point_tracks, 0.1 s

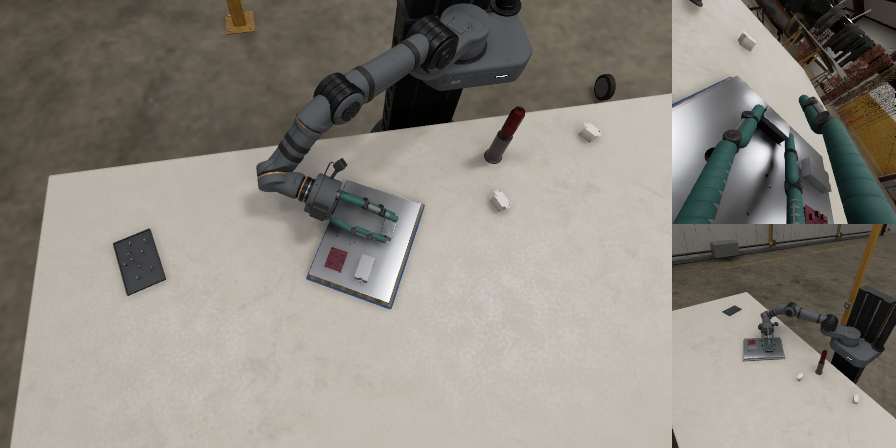R 124 -1 1028, 92 38 2, 15 -33 -93, 64. Base. Camera 1002, -2 -40 -92
0: (340.6, 203.4, 1.026)
1: (382.1, 228.1, 1.067)
2: (391.5, 216.4, 0.989)
base: (0.000, 0.000, 0.000)

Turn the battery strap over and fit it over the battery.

0: (340.6, 203.5, 1.027)
1: (381.2, 229.3, 1.076)
2: (392.5, 215.3, 0.982)
